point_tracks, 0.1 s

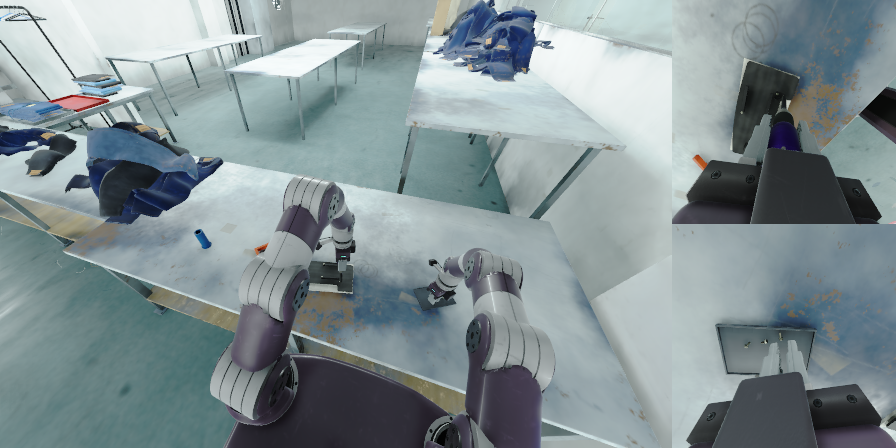R 394 301 902, -2 70 71, -90 29 -31, 13. L 22 147 847, 1 70 71, 5 71 -70, 37. Base. Camera 894, 0 -70 -71
0: (443.7, 282.6, 0.816)
1: (435.9, 296.2, 0.907)
2: (429.7, 299.4, 0.897)
10: (341.2, 241.5, 0.762)
11: (341.3, 268.2, 0.827)
12: (340.2, 255.7, 0.867)
base: (0.000, 0.000, 0.000)

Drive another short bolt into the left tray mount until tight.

0: (443.1, 284.0, 0.826)
1: (436.1, 297.4, 0.916)
2: (429.7, 300.5, 0.906)
10: (341.2, 241.2, 0.761)
11: (340.9, 263.9, 0.840)
12: (340.5, 259.5, 0.854)
